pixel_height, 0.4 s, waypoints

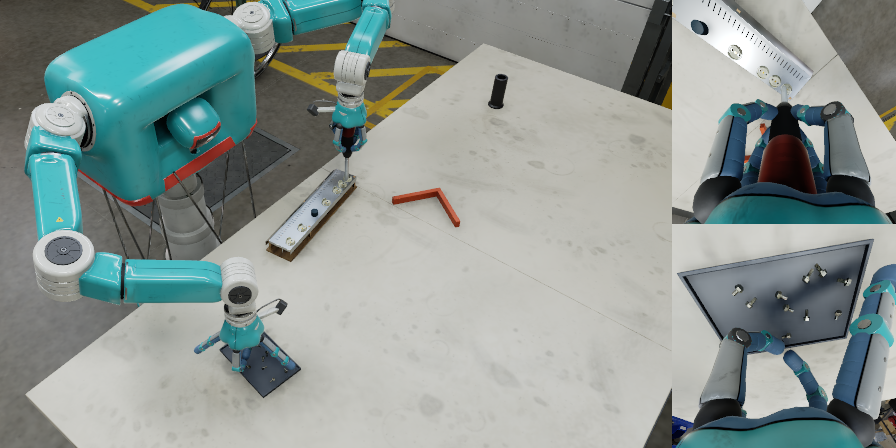R -179 1069 699, -3 99 -13, -18 -13 -97, 4, tips 0 -9 112, 96 0 109, 0 9 111, -96 0 109. L 33 936 1236, -3 100 0, -78 -2 63, 22, tips 0 19 121, 18 0 120, 0 -17 120, -18 0 120. Base. Camera 1091, 0 70 71, 100 0 0

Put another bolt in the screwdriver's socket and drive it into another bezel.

R244361022500500500501t500500500i500500500m500500500r499500500 L347145151500500500485t500480488i471500479m500528480r529500480 B500500500
